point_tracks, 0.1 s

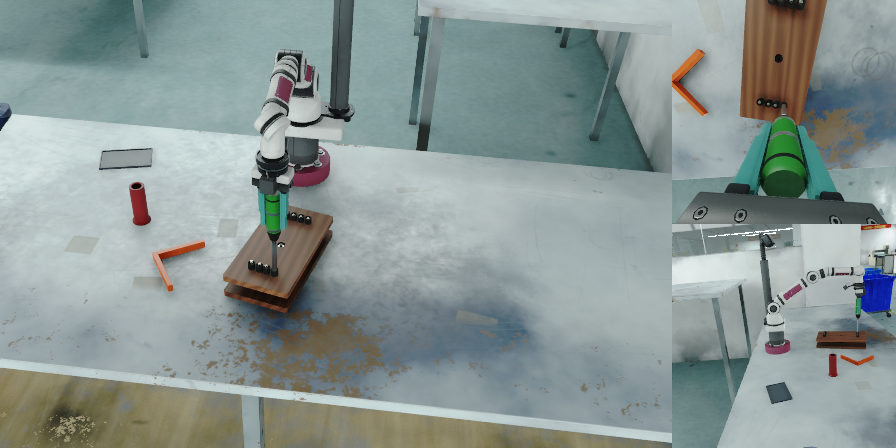R -136 -6 1572, -4 79 62, 96 20 -19, 33. Camera 1191, 4 -79 -62
0: (272.0, 174.6, 1.498)
1: (261.3, 217.7, 1.578)
2: (284.4, 222.6, 1.567)

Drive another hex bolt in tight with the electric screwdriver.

0: (271.3, 170.0, 1.492)
1: (267.7, 215.3, 1.568)
2: (276.4, 217.1, 1.564)
